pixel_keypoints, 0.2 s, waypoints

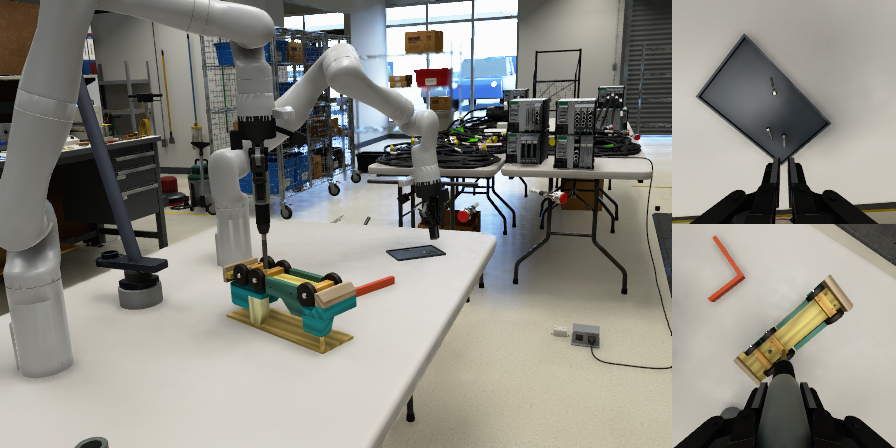R -153 -71 1217, 3 97 24, 10 24 -97, 35. L 282 18 1731, 16 97 17, 48 -22 85, 8. Camera 509, -4 -97 -24

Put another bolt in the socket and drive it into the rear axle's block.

R421359500425445497424451504 L591447500598505502594510498
